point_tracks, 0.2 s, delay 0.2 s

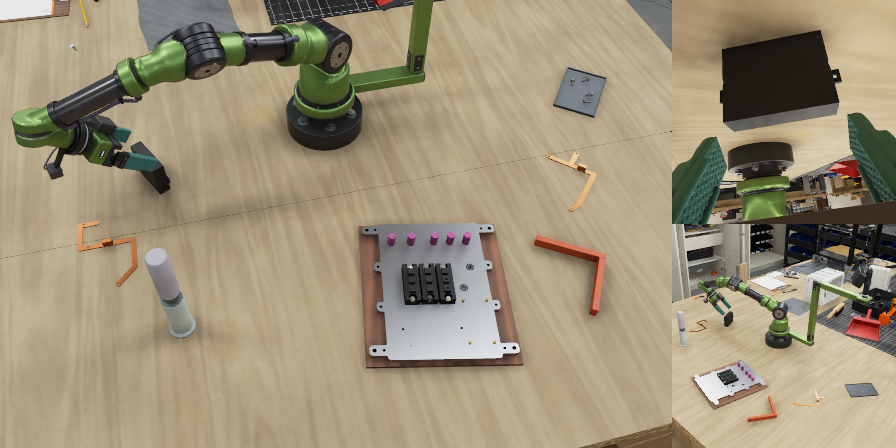R -395 -148 1281, 53 7 84, -65 -61 46, 93. Camera 1033, 0 -61 -79
0: (82.6, 137.4, 1.180)
1: (149.6, 164.4, 1.255)
2: (120.7, 132.9, 1.307)

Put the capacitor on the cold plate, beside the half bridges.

0: (84.0, 139.9, 1.186)
1: (150.6, 166.6, 1.262)
2: (121.8, 135.2, 1.313)
